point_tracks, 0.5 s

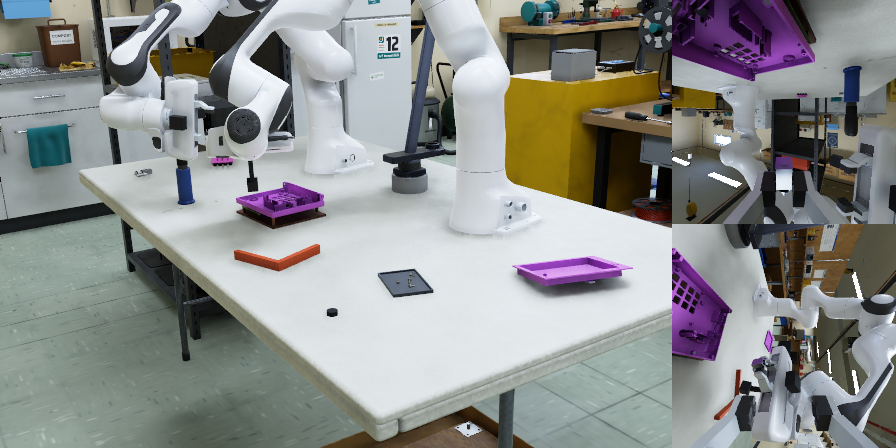R -314 -252 1835, 97 13 -19, 6 -94 -33, 47. L -203 -177 1771, -6 7 100, -99 8 -7, 13. Camera 555, -4 -95 -31
0: (162.7, 116.3, 1.858)
1: (207.8, 134.5, 1.846)
2: (207.9, 107.8, 1.824)
10: (247.1, 139.6, 1.652)
11: (243.0, 149.4, 1.770)
12: (256.8, 148.3, 1.772)

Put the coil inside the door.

0: (132.1, 91.7, 1.871)
1: (177.4, 111.5, 1.915)
2: (181.2, 95.7, 1.906)
10: (268.1, 124.0, 1.728)
11: (260.4, 164.9, 1.805)
12: (268.3, 163.7, 1.813)
